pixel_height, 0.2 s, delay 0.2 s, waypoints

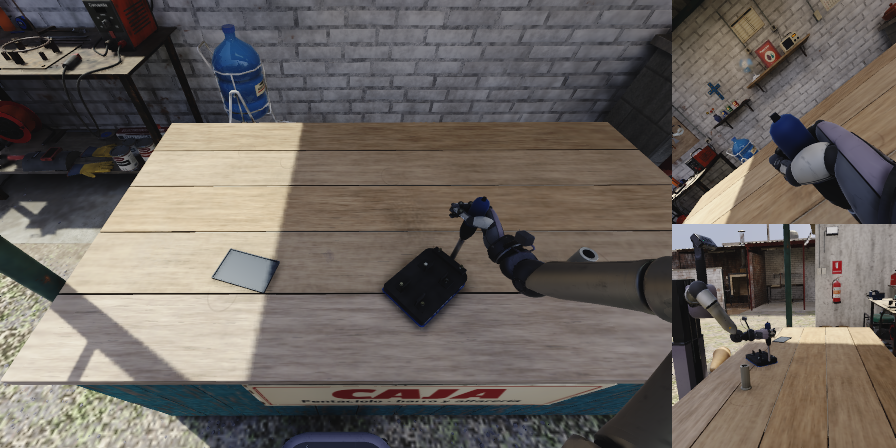R 264 472 444, -86 0 50, 50 3 86, 0, tips 12 40 101, 18 39 103, 4 39 102, -9 35 98. Base. Head 0 50. Camera 662, 0 77 64, 100 0 0

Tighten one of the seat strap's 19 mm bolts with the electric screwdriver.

R455206191500499500500t510522488i497475482m500497497r500501501 B500500500
